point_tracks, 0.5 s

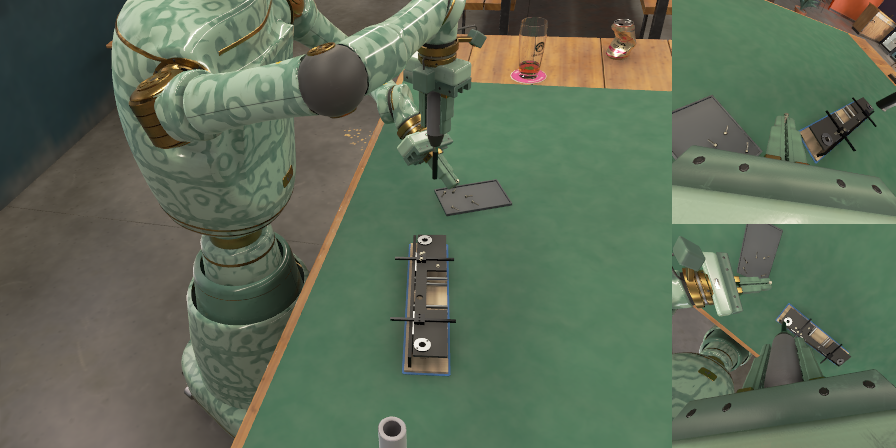R 178 -181 1128, 8 79 61, 69 40 -60, 33. L 238 -87 1302, 53 81 -25, -73 29 -62, 2. Base. Camera 856, -9 -78 -62
0: (436.0, 57.7, 1.055)
1: (423.2, 117.2, 1.144)
2: (446.5, 126.0, 1.112)
10: (417.7, 135.2, 1.332)
11: (447.1, 181.9, 1.296)
12: (453.6, 179.3, 1.309)
base: (0.000, 0.000, 0.000)

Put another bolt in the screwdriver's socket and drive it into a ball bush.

0: (440.5, 49.5, 1.087)
1: (434.7, 110.3, 1.166)
2: (443.7, 113.6, 1.154)
10: (395.8, 152.8, 1.340)
11: (429.1, 182.3, 1.259)
12: (437.0, 178.5, 1.267)
